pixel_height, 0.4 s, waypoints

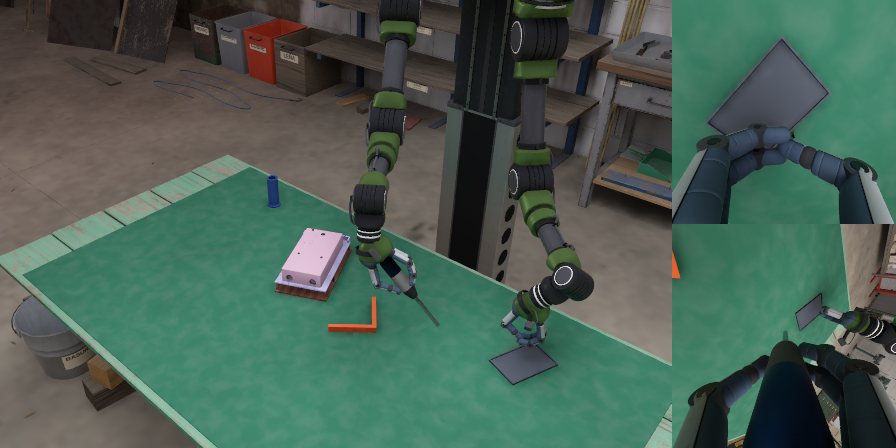R 155 1017 1270, 62 75 -24, 78 -60 18, 26, tips 0 -21 144, 12 23 146, -12 21 146. L 462 1178 1234, -9 100 0, -91 -9 40, 0, tips 0 3 128, 12 -3 130, -12 -3 130. Base. Camera 1231, -1 55 84, 100 1 0

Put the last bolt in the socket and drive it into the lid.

R416285240497478513485t500518493i500483494m500488496 L498332083497506527500t500497498i500502498m500503498 B500500500
